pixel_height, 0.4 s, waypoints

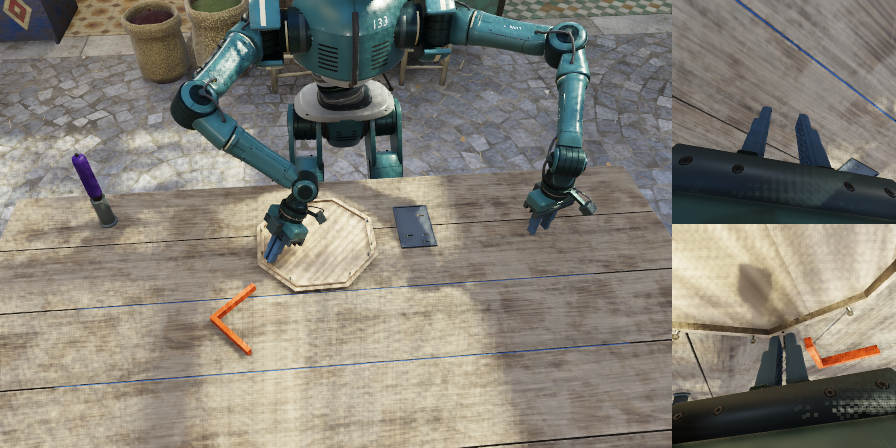R -159 1019 804, -43 84 -32, 59 0 -80, 6. L 499 951 845, 0 100 0, -90 0 -43, 30. Base. Camera 1064, 0 75 67, 100 0 0

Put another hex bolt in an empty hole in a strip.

R270256041500500500494 L538225113 B500500500
